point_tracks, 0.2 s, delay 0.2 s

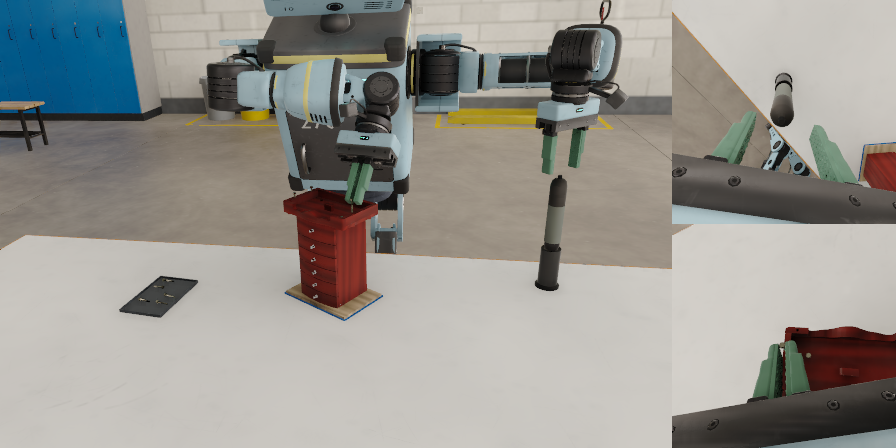R 34 -50 999, -26 94 -23, -89 -14 42, 6. L 430 -114 1043, 4 92 38, -88 21 -43, 62. Base. Camera 575, -4 -92 -38
0: (369.5, 136.4, 1.026)
1: (360.1, 196.6, 0.993)
2: (347.1, 194.9, 1.004)
10: (568.4, 99.7, 0.997)
11: (545.2, 166.8, 1.026)
12: (575.1, 159.7, 1.061)
base: (0.000, 0.000, 0.000)

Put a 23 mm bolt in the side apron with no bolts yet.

0: (369.9, 139.4, 1.027)
1: (359.1, 199.4, 0.996)
2: (349.0, 198.0, 1.004)
10: (568.4, 99.6, 0.997)
11: (545.2, 166.8, 1.026)
12: (575.1, 159.7, 1.061)
